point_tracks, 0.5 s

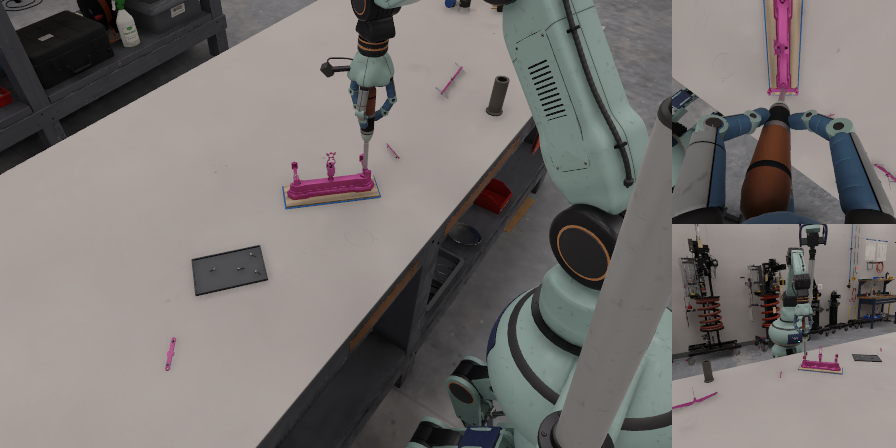R 69 -233 1090, -2 71 71, 35 -66 67, 22, tips 0 -26 145, 12 6 142, -14 7 142. Base. Camera 836, -1 -69 -73
0: (370.6, 63.4, 1.005)
1: (363.8, 120.2, 1.076)
2: (369.8, 110.2, 1.104)
3: (0.000, -0.026, 0.145)
4: (0.012, 0.006, 0.142)
5: (-0.014, 0.007, 0.142)
base: (0.000, 0.000, 0.000)

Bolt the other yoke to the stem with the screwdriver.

0: (370.7, 61.8, 1.003)
1: (365.0, 117.0, 1.079)
2: (368.9, 110.6, 1.097)
3: (-0.001, 0.002, 0.130)
4: (0.000, -0.002, 0.134)
5: (0.010, -0.018, 0.118)
